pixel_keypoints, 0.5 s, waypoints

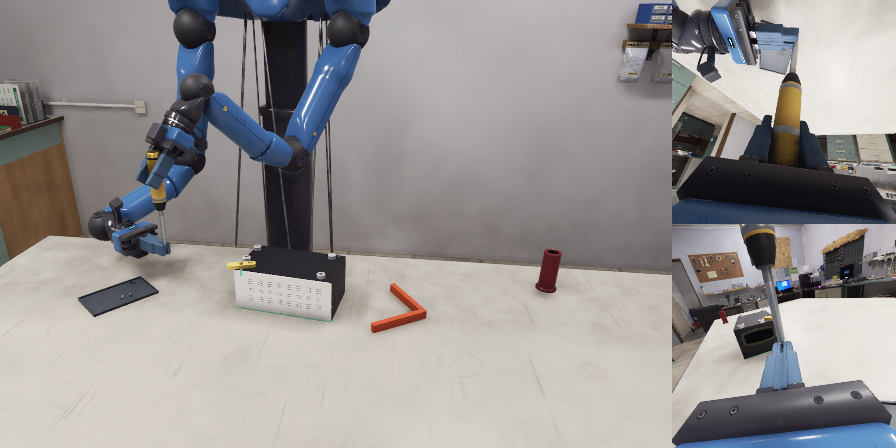R -402 56 1151, 84 23 -49, -54 32 -78, 2. L -403 -95 1065, -43 89 -13, 75 28 -60, 34. Base. Camera 609, 1 -92 -39

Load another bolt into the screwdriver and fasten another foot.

R295516500332531502323537497 L339354497319430500308423494 B500500500
